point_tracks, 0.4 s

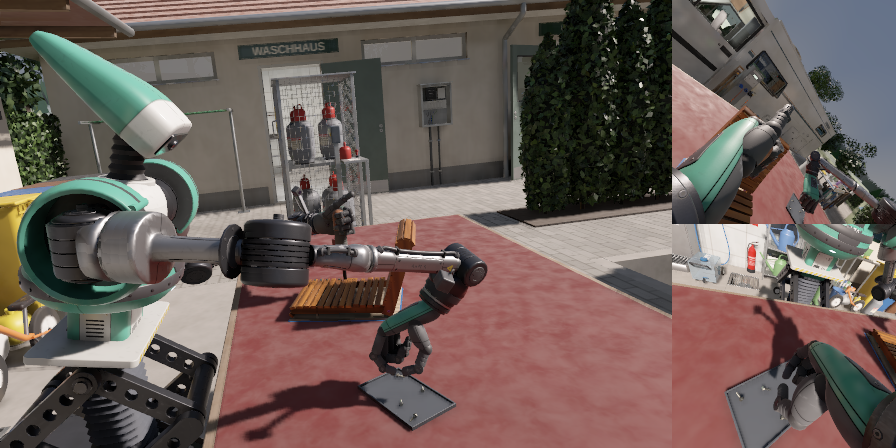R 108 262 786, -2 100 -8, -94 1 35, 1, tips 18 35 106, 19 58 108, 7 44 74, -10 40 66, -21 39 60. L 12 -11 1186, 12 15 -98, -96 27 -8, 0, tips 66 -95 79, 21 -44 77, 5 -42 77, -11 -35 73, -28 -43 75. Base. Camera 481, -9 -97 -22
0: (399.2, 305.4, 0.796)
1: (404.4, 377.1, 0.782)
2: (392.6, 375.8, 0.789)
3: (0.018, 0.035, 0.106)
4: (0.019, 0.058, 0.108)
5: (0.007, 0.044, 0.074)
6: (-0.010, 0.040, 0.066)
7: (-0.021, 0.039, 0.060)
10: (334.1, 212.9, 1.303)
11: (336.0, 219.8, 1.185)
12: (343.4, 217.8, 1.186)
13: (0.066, -0.095, 0.079)
14: (0.021, -0.044, 0.077)
15: (0.005, -0.042, 0.077)
16: (-0.011, -0.035, 0.073)
17: (-0.028, -0.043, 0.075)
base: (0.000, 0.000, 0.000)

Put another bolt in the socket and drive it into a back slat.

0: (401.5, 313.2, 0.795)
1: (407.0, 384.9, 0.783)
2: (395.1, 383.5, 0.790)
3: (0.018, 0.035, 0.107)
5: (0.006, 0.044, 0.075)
7: (-0.021, 0.039, 0.059)
10: (334.4, 214.6, 1.304)
11: (336.1, 220.8, 1.185)
12: (343.7, 218.7, 1.187)
13: (0.065, -0.096, 0.079)
14: (0.021, -0.044, 0.075)
15: (0.005, -0.042, 0.073)
16: (-0.011, -0.036, 0.069)
17: (-0.029, -0.042, 0.074)
